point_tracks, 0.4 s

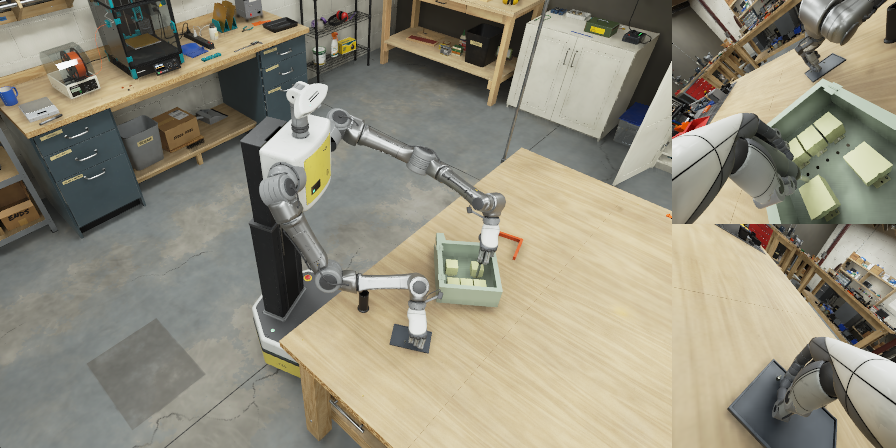R 310 448 1795, 1 74 67, -8 67 -74, 0, tips 19 45 121, 20 57 122, 7 48 69, -11 46 61. L 594 132 1936, 5 68 73, 14 -73 67, 21, tips 16 -31 133, 27 -68 134, 7 -70 134, -11 -46 60. Base. Camera 1554, -1 -74 -68
0: (420.7, 322.7, 1.714)
1: (417.0, 339.4, 1.802)
2: (417.3, 343.9, 1.787)
3: (0.019, 0.045, 0.121)
4: (0.020, 0.057, 0.122)
5: (0.007, 0.048, 0.069)
6: (-0.011, 0.046, 0.061)
10: (486.0, 236.1, 1.848)
11: (480.5, 251.6, 1.950)
12: (481.1, 259.5, 1.922)
13: (0.016, -0.031, 0.133)
14: (0.027, -0.068, 0.134)
15: (0.007, -0.070, 0.134)
16: (-0.011, -0.046, 0.060)
base: (0.000, 0.000, 0.000)

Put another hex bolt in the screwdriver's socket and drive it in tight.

0: (420.8, 321.9, 1.710)
1: (417.1, 338.7, 1.798)
2: (417.3, 343.2, 1.784)
3: (0.019, 0.047, 0.120)
4: (0.021, 0.054, 0.121)
10: (486.2, 236.0, 1.847)
11: (480.7, 252.9, 1.944)
12: (481.1, 258.0, 1.926)
13: (0.009, -0.065, 0.119)
14: (0.024, -0.055, 0.130)
15: (0.006, -0.052, 0.125)
16: (-0.011, -0.046, 0.061)
